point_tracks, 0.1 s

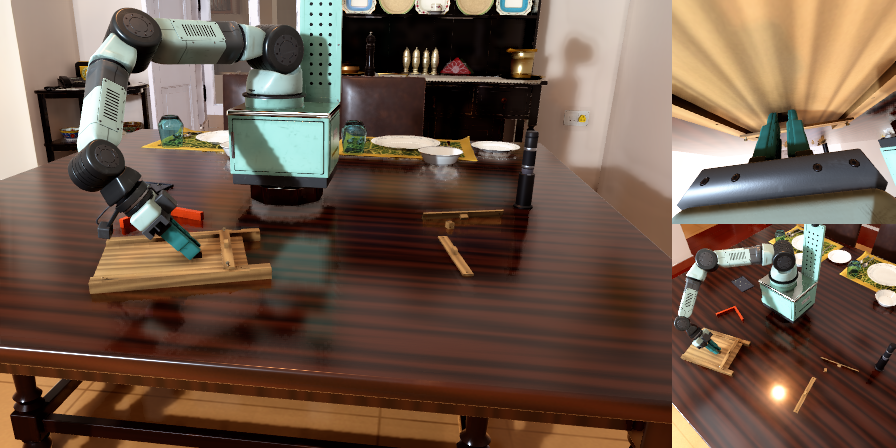R -276 46 1066, 64 66 39, -22 -32 92, 14. Camera 429, 1 -94 -33
0: (141.2, 204.7, 1.019)
1: (189.9, 250.7, 1.050)
2: (190.2, 244.2, 1.081)

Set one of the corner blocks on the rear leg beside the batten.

0: (143.7, 199.8, 1.016)
1: (190.7, 246.3, 1.054)
2: (190.8, 242.5, 1.072)
